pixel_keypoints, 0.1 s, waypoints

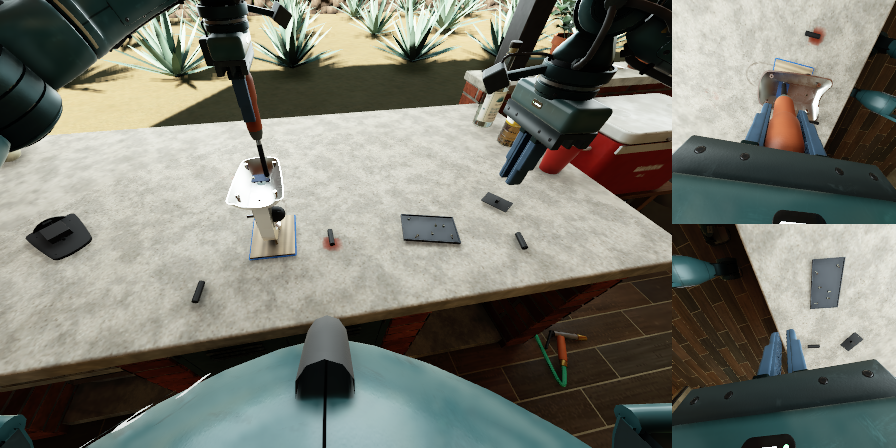R 278 -80 400, 0 69 73, -8 -73 68, 9. L -161 -213 474, 2 68 73, 14 72 -68, 34. Base. Camera 524, 0 -68 -73

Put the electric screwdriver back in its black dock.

R723302497678430502670416494 L388189463411318497412311449 B500500500
